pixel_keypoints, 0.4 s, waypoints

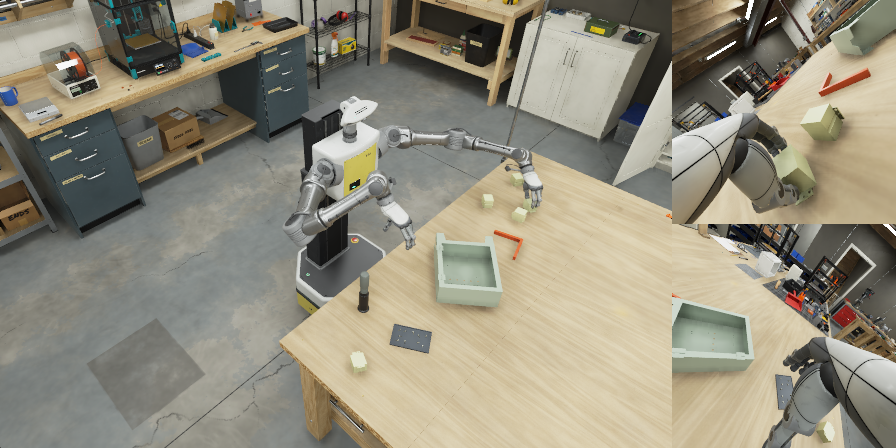R 237 43 1786, 1 74 68, 71 47 -52, 104, tips 9 -10 133, 25 112 135, 7 113 135, -11 113 131. L 957 -104 2333, 15 89 43, -20 -40 89, 44, tips 14 -21 134, 26 -80 135, 7 -81 135, -11 -47 60. Base. Camera 1554, -1 -74 -68

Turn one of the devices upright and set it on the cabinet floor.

R564480500549504500575528500 L694422467691455465696460470t502458485i498521495m499521494r500500500 B500500500
